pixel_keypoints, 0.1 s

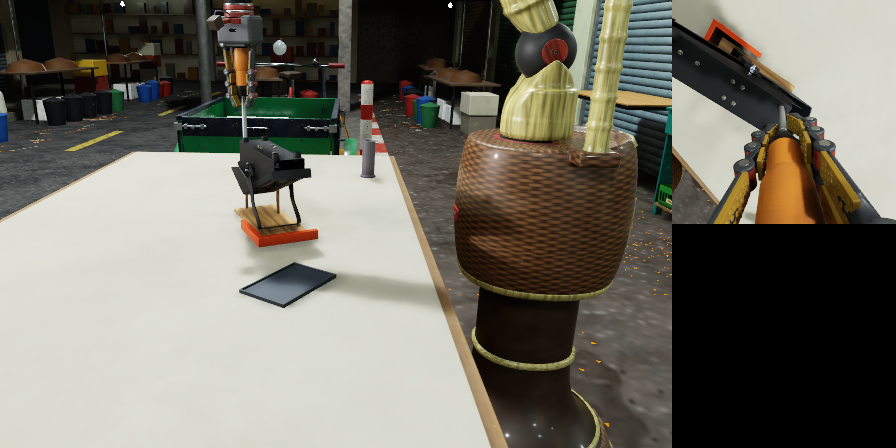R -210 -284 1260, 0 94 33, -89 -15 43, 25. Base. Camera 400, 1 -95 -31

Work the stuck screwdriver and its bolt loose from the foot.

R405231500413314503403314497 B500500500
